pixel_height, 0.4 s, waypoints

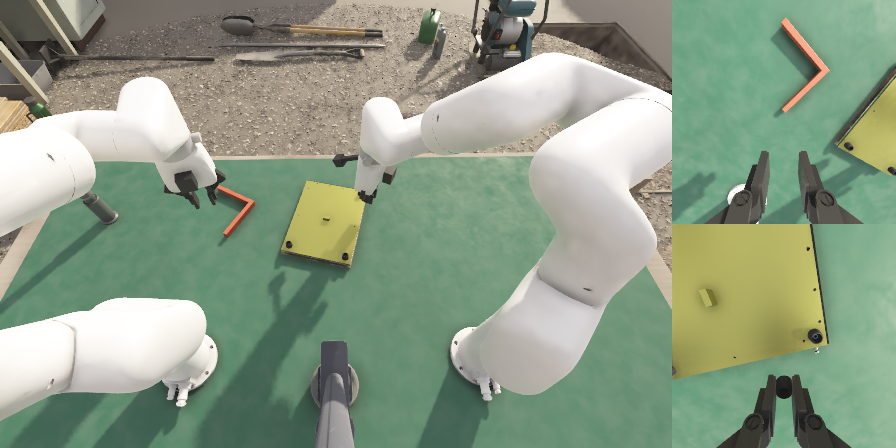R 91 700 555, 0 100 0, 46 0 89, 16. L -308 595 464, 0 100 0, 96 -1 29, 30. Camera 795, 0 84 55, 100 0 0

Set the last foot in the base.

R318171098500500500484 L201195200500500500500
